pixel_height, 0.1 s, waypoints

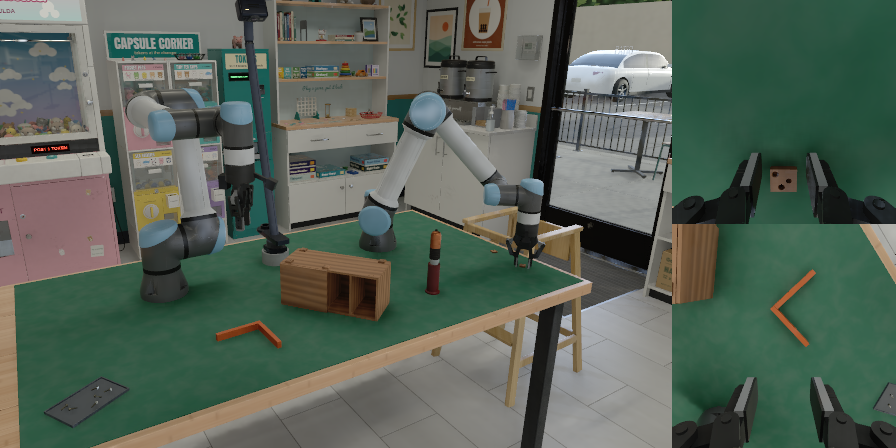R -242 427 1307, 0 100 -1, -16 -1 -99, 40. L 675 730 1758, 0 100 0, -94 0 34, 34. Camera 758, 0 32 95, 100 0 0

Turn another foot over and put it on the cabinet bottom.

R242218331500500500500 L522261024500501500500
